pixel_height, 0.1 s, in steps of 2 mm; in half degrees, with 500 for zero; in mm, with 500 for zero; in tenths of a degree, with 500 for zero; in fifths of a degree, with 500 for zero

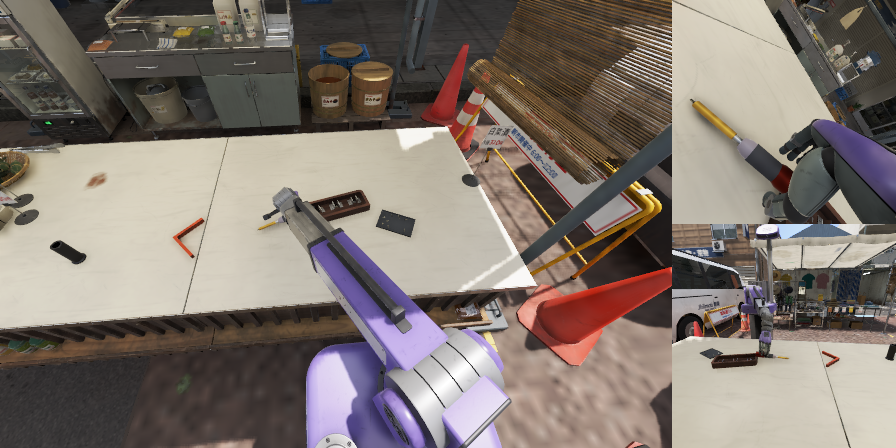R -176 831 660, 20 98 6, -38 2 92, 54, tips 15 13 122, 22 82 124, 4 82 123, -13 82 120, -28 84 106. Base. Head -5 54. Camera 1653, 0 81 59, 100 0 0

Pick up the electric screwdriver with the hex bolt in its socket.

R291207427500500500501t500500500i500500500m500500500r500500500l500500500 B500500500
